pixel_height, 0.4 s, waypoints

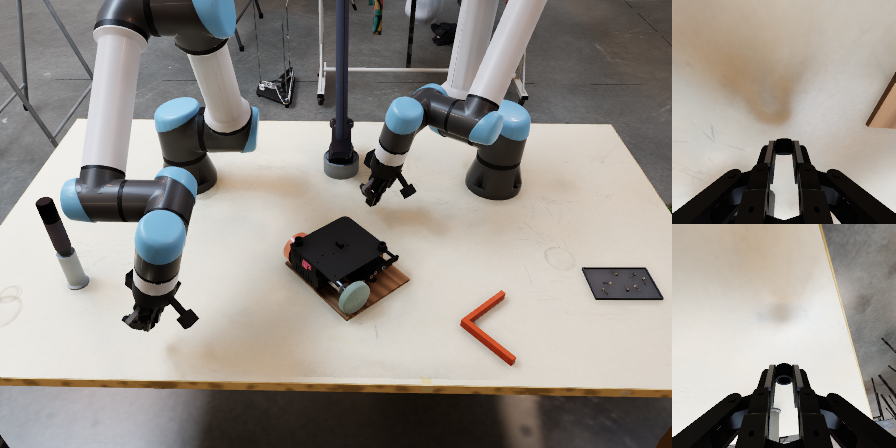R -361 857 720, -30 94 17, -51 -1 -86, 18. L 98 886 1145, -19 96 19, -72 0 -69, 19. Camera 937, 0 65 76, 100 0 0

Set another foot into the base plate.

R196301099500500499482 L377197051470500471481
